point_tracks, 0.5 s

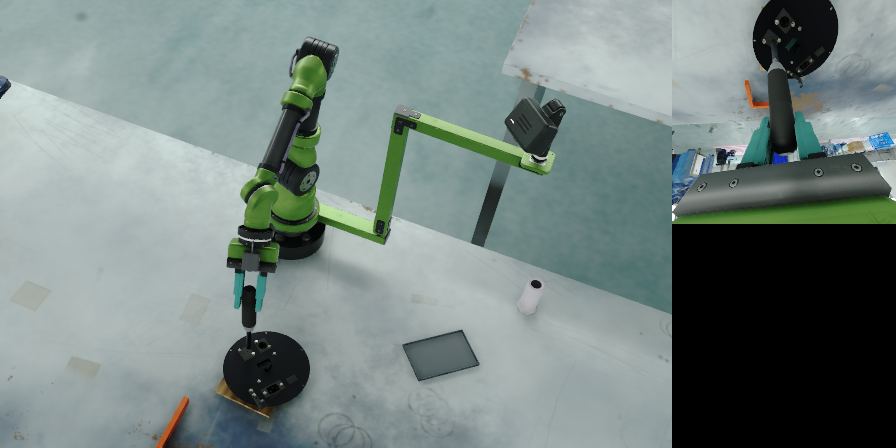R -172 155 1712, -12 97 23, 99 12 0, 31. Camera 2383, 9 -66 -75
0: (253.5, 243.1, 1.685)
1: (234.7, 300.1, 1.712)
2: (260.3, 303.3, 1.712)

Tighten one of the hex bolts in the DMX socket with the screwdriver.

0: (253.5, 242.8, 1.684)
1: (242.4, 300.8, 1.711)
2: (252.7, 302.0, 1.711)
